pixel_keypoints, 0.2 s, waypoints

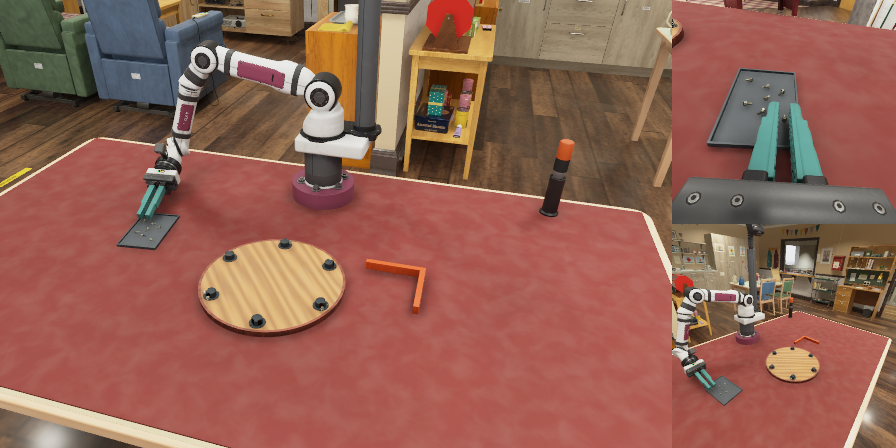R -479 -27 1328, -16 78 -61, -99 -10 13, 11. Camera 724, 1 -84 -54

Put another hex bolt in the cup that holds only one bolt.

R327431500
